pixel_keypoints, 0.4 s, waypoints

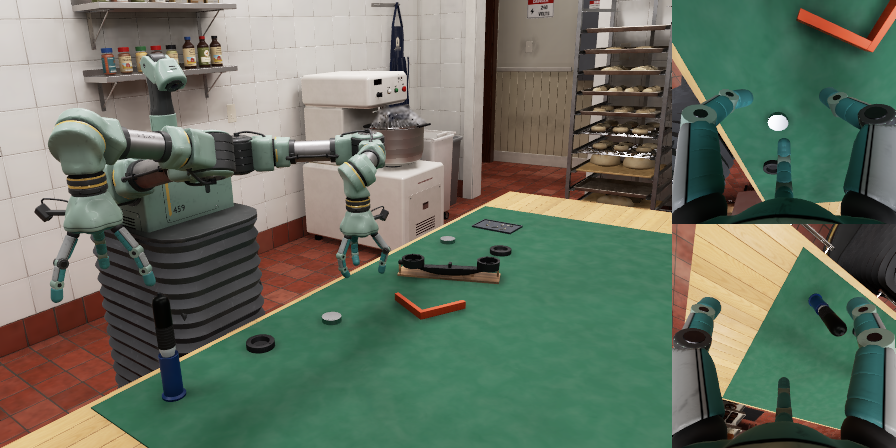R -393 91 1010, 5 95 30, 63 -26 73, 142, tips 0 -82 147, 71 41 147, -71 41 147. L 62 107 1493, 5 95 29, 95 4 -31, 82, tips 0 52 147, 41 -24 147, -41 -24 147. Base. Camera 671, -5 -95 -30

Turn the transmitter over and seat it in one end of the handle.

R257477500223603500310556500 L495532482510603481483597483t500486499i487507497m512507497 B500500500
